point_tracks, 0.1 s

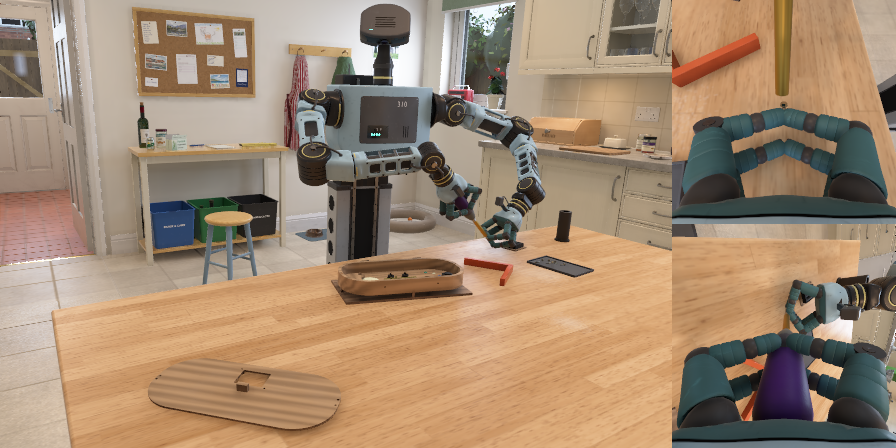R 374 -36 1495, 57 63 52, 73 -68 3, 3, tips 19 -10 107, 19 10 107, -19 11 107, -19 -11 107. L 460 65 1572, -64 76 -16, -49 -23 84, 0, tips 19 4 108, 19 -5 109, -19 -5 109, -19 6 110. Base. Camera 1228, 2 -97 -25
0: (446.4, 182.1, 1.432)
1: (462.7, 213.1, 1.495)
2: (468.6, 207.6, 1.495)
3: (0.019, -0.010, 0.107)
4: (0.019, 0.010, 0.107)
5: (-0.019, 0.011, 0.107)
6: (-0.019, -0.011, 0.107)
10: (511.0, 214.5, 1.591)
11: (485.4, 243.6, 1.581)
12: (490.3, 245.3, 1.564)
13: (0.019, 0.004, 0.108)
14: (0.019, -0.005, 0.109)
15: (-0.019, -0.005, 0.109)
16: (-0.019, 0.006, 0.110)
base: (0.000, 0.000, 0.000)

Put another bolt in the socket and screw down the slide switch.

0: (447.3, 183.6, 1.437)
1: (464.0, 214.0, 1.499)
2: (469.0, 209.3, 1.500)
3: (0.019, -0.001, 0.099)
4: (0.020, -0.001, 0.098)
5: (-0.018, -0.002, 0.097)
6: (-0.018, 0.002, 0.096)
10: (510.8, 214.0, 1.592)
11: (485.3, 243.1, 1.581)
12: (490.2, 244.8, 1.565)
13: (0.019, 0.002, 0.107)
14: (0.019, 0.000, 0.105)
15: (-0.019, 0.001, 0.105)
16: (-0.019, -0.001, 0.105)
